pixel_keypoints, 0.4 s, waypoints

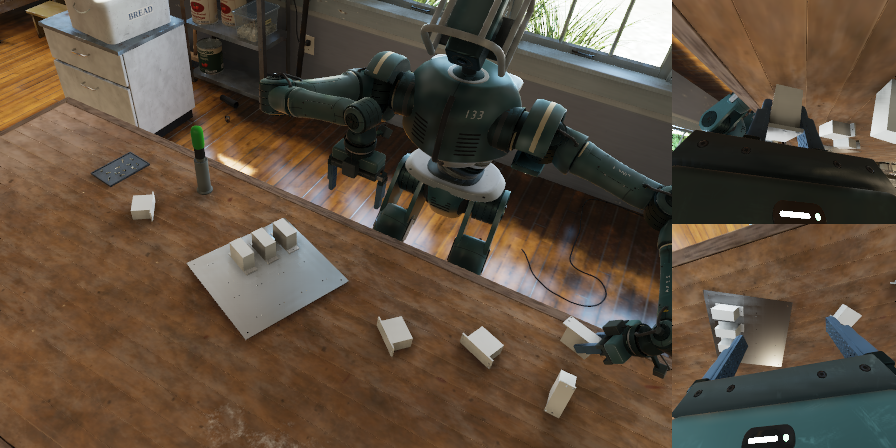R 44 -71 1277, -6 73 68, 86 39 -34, 110. L 575 276 1271, -43 23 87, -77 40 -49, 33. Base. Camera 1091, 5 -73 -68

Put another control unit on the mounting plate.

R522389500 L797666490747673497752666484 B500500500
